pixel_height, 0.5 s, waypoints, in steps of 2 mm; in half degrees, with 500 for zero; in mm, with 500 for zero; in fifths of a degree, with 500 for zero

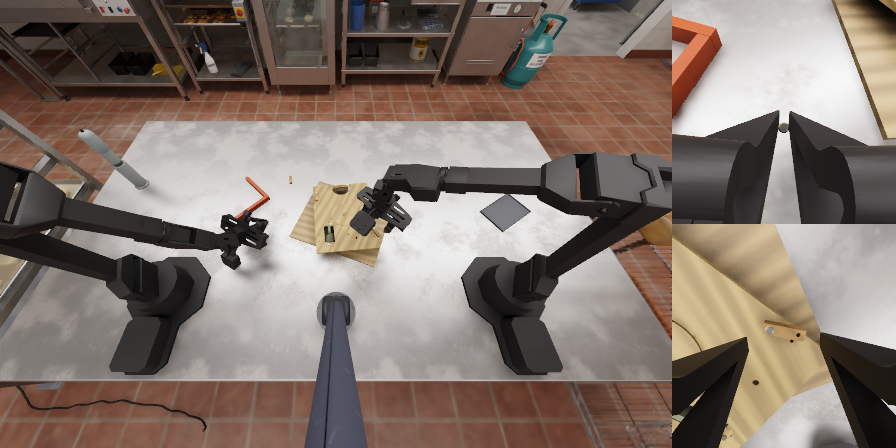R 123 571 326, 0 100 0, 72 0 -69, 46. L -227 619 361, 37 67 65, 87 -1 -49, 6. Head 0 60. Camera 1412, 0 87 50, 100 0 0

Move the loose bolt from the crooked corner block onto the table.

R377225420500516500499 L265224392500500500494
